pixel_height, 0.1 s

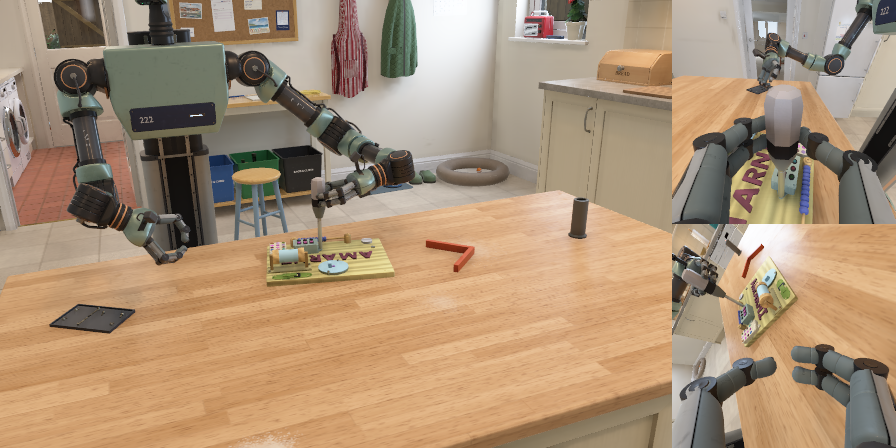R -369 510 1295, 77 57 28, -19 63 -75, 14, tips 0 -16 130, 12 15 131, -12 15 130. L -57 455 1471, -92 22 -32, -33 0 94, 27, tips 0 21 144, 12 -23 146, -12 -22 146. Base. Camera 617, -1 34 94, 100 4 0

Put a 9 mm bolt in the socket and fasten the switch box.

R186245107i500500500m500500500 L320197159500500500486t500470485i500526490m500526489 B500500500
